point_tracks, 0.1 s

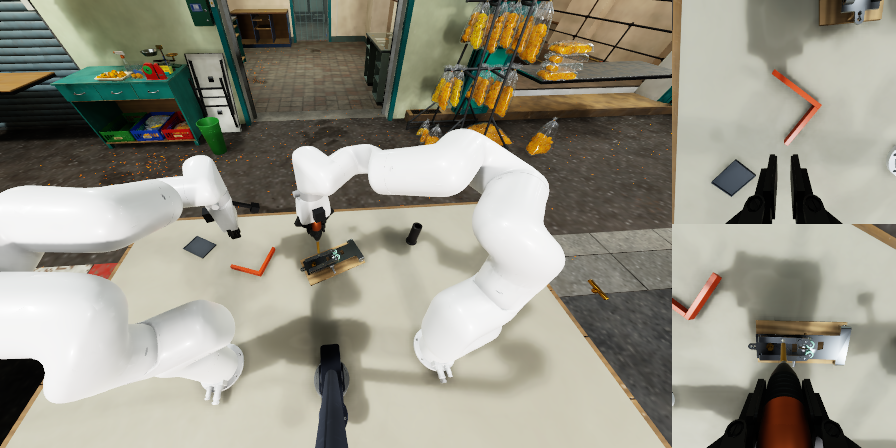R -67 10 755, 2 66 75, 89 -35 29, 35. L -354 25 779, 0 65 76, 35 71 -61, 13. Camera 805, 0 -65 -76
0: (311.6, 199.6, 0.665)
1: (307.4, 228.9, 0.747)
2: (322.5, 223.1, 0.763)
10: (219.8, 205.5, 0.688)
11: (233.6, 233.6, 0.769)
12: (232.9, 226.7, 0.789)

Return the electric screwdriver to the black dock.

0: (311.9, 198.4, 0.663)
1: (309.7, 227.1, 0.747)
2: (320.7, 222.9, 0.759)
10: (219.8, 205.5, 0.688)
11: (233.6, 233.6, 0.769)
12: (232.8, 226.7, 0.789)
